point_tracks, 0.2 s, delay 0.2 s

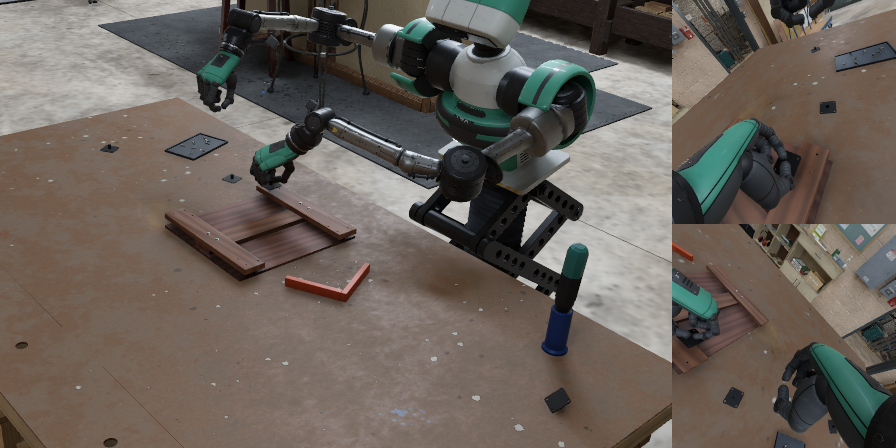R -276 -270 2151, -6 88 47, -57 36 -74, 0, tips 18 36 106, 19 58 108, 6 43 74, -10 40 66, -21 39 59. L -154 -92 2089, -8 77 64, 100 6 5, 0, tips 18 -35 106, 19 -54 108, 6 -44 66, -10 -42 59, -21 -41 54. Base. Camera 1714, 5 -88 -47
0: (219.4, 61.7, 2.095)
1: (222.4, 109.1, 2.159)
2: (216.8, 111.3, 2.144)
3: (0.018, 0.036, 0.106)
4: (0.019, 0.058, 0.108)
5: (0.006, 0.043, 0.074)
6: (-0.010, 0.040, 0.066)
7: (-0.021, 0.039, 0.059)
10: (270.7, 140.8, 2.013)
11: (273.1, 183.7, 2.090)
12: (264.5, 183.2, 2.089)
13: (0.018, -0.035, 0.106)
14: (0.019, -0.054, 0.108)
15: (0.006, -0.044, 0.066)
16: (-0.010, -0.042, 0.059)
17: (-0.021, -0.041, 0.054)
base: (0.000, 0.000, 0.000)

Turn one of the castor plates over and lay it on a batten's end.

0: (219.3, 61.7, 2.095)
1: (222.3, 109.1, 2.159)
2: (216.8, 111.3, 2.144)
3: (0.018, 0.037, 0.106)
4: (0.018, 0.057, 0.107)
5: (0.006, 0.044, 0.074)
10: (272.5, 140.5, 2.048)
11: (273.0, 183.4, 2.123)
12: (264.5, 182.5, 2.121)
13: (0.018, -0.039, 0.104)
14: (0.020, -0.050, 0.106)
17: (-0.021, -0.040, 0.054)
